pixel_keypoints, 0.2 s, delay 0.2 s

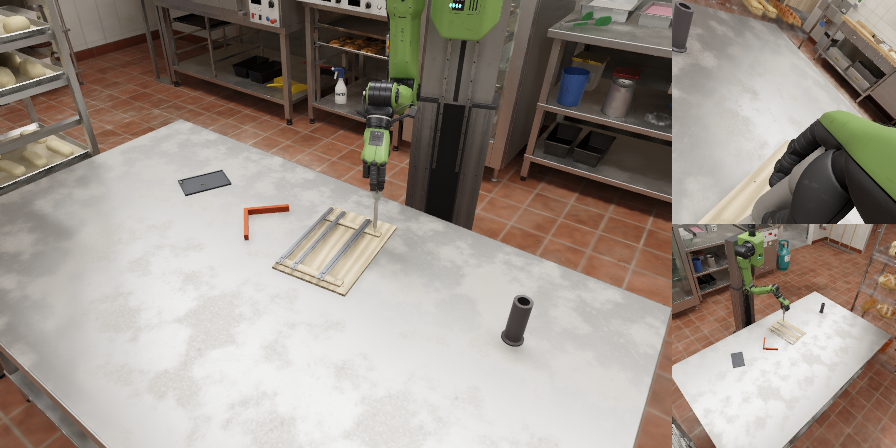R 106 -101 1276, -1 81 59, -20 58 -79, 21, tips 16 22 124, 24 57 125, 6 59 125, -11 44 56. Base. Camera 845, 0 -81 -59

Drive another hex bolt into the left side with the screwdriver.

R544377498542436494540445503t500519495i499493498m499490495r501500500
